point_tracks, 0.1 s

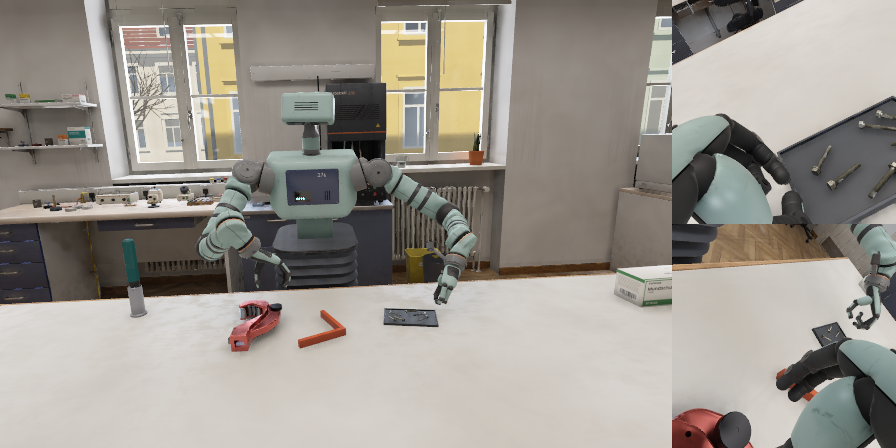R -181 171 1119, 3 97 22, 97 -8 23, 56, tips 13 5 104, 18 73 105, 3 74 105. L 285 225 1130, -39 89 24, 9 -23 97, 3, tips 15 -28 90, 15 -50 92, 5 -37 62. Base. Camera 515, -3 -97 -22
0: (268.1, 242.7, 1.093)
1: (257.2, 285.2, 1.110)
2: (284.3, 282.0, 1.128)
3: (0.013, 0.005, 0.104)
4: (0.018, 0.073, 0.105)
5: (0.003, 0.074, 0.105)
10: (454.2, 265.5, 1.101)
11: (434.1, 300.0, 1.141)
12: (435.3, 303.4, 1.119)
13: (0.015, -0.028, 0.090)
14: (0.015, -0.050, 0.092)
15: (0.005, -0.037, 0.062)
base: (0.000, 0.000, 0.000)

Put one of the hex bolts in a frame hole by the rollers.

0: (268.0, 242.7, 1.093)
1: (257.4, 285.1, 1.110)
2: (284.2, 282.0, 1.128)
3: (0.013, 0.006, 0.104)
10: (446.5, 269.2, 1.100)
11: (426.7, 303.6, 1.141)
12: (427.7, 307.0, 1.119)
13: (0.015, -0.029, 0.090)
14: (0.016, -0.051, 0.092)
